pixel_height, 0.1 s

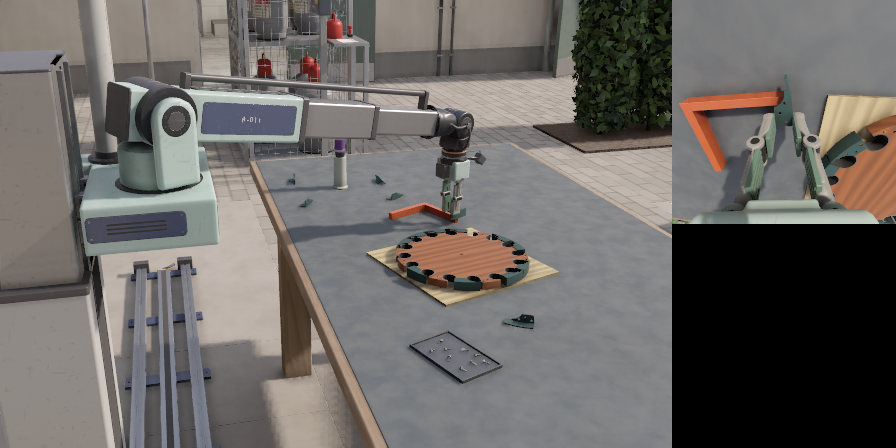R 300 679 1845, 0 100 0, 56 0 -83, 20. Base. Camera 728, 0 37 93, 100 1 0

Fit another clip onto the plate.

R460199081500488500497 B500500500
